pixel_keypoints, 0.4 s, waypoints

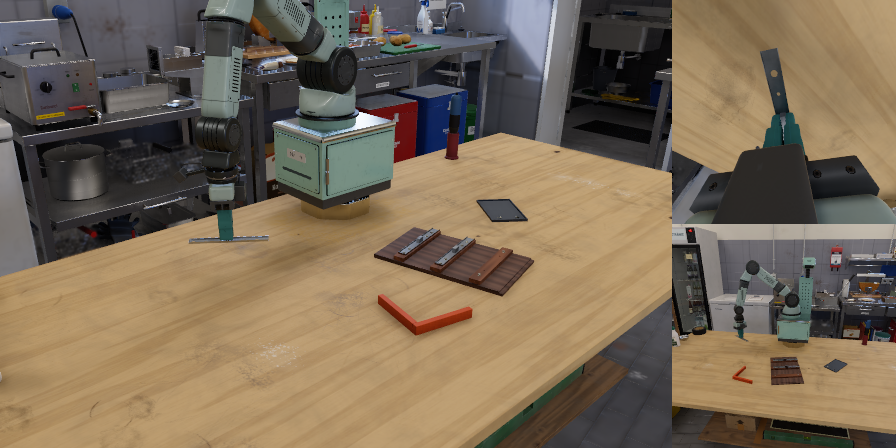R -239 20 1372, 0 92 40, 10 40 -91, 7. Camera 647, 0 -92 -40

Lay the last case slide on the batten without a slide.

R452446477454521476456527481
